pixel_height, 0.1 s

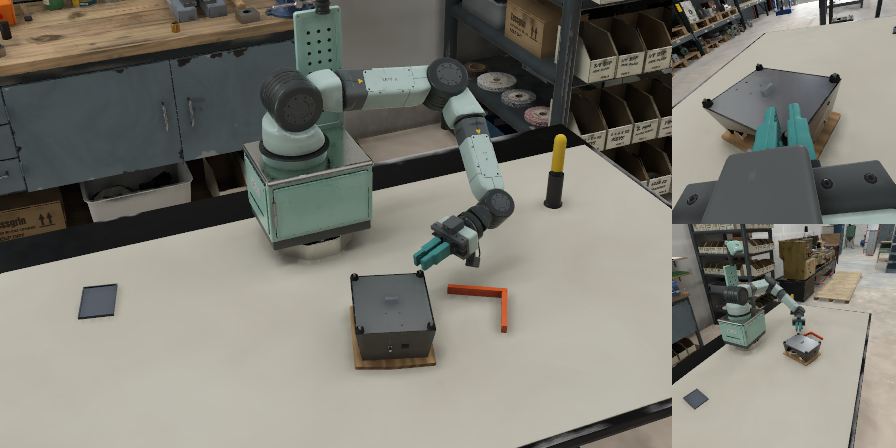R 149 1072 1515, -76 16 -63, -64 0 77, 12. Camera 1198, -2 54 84, 100 3 0

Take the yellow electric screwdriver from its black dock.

R422255137
